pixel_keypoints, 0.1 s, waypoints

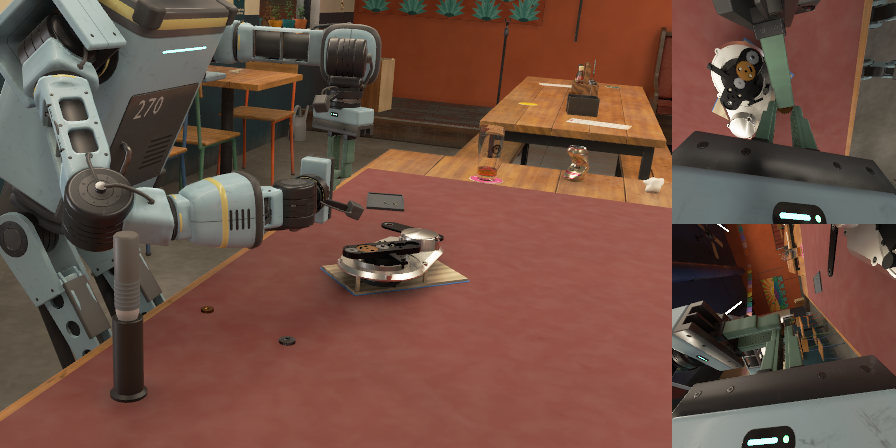R -4 -86 1471, 31 -25 92, -6 96 28, 5. L 7 -102 1485, -6 96 28, -74 -23 63, 21. Base. Camera 532, 6 -96 -29

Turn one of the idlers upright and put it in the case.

R475450499498415498496446501 L507323500496416498509420502 B500500500
